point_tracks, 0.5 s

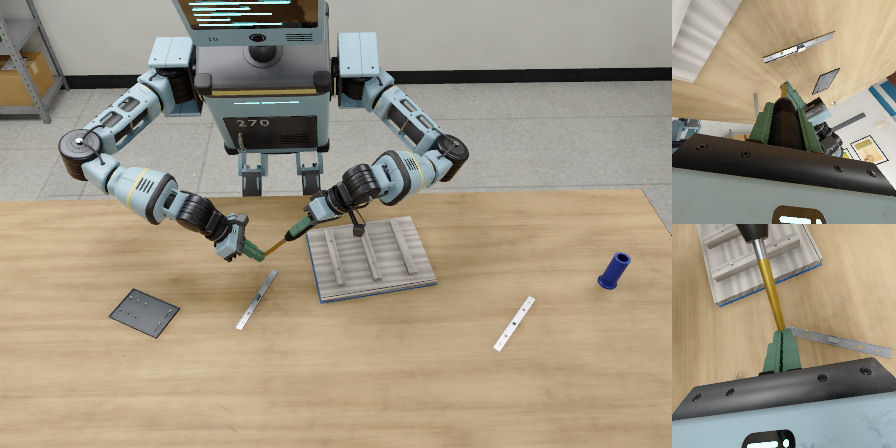R -199 82 1337, 64 51 58, 4 73 -69, 1. L -89 14 1268, -70 50 51, -52 13 -85, 29. Base. Camera 1871, 0 -68 -73
0: (222.8, 231.4, 1.267)
1: (258.4, 251.5, 1.344)
2: (257.9, 257.8, 1.329)
10: (333.0, 203.3, 1.207)
11: (292.8, 230.0, 1.247)
12: (304.4, 227.2, 1.288)
base: (0.000, 0.000, 0.000)

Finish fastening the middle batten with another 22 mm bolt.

0: (222.8, 231.2, 1.267)
1: (258.6, 251.4, 1.343)
2: (258.1, 257.4, 1.329)
10: (333.0, 202.9, 1.208)
11: (297.6, 230.7, 1.260)
12: (299.3, 225.7, 1.276)
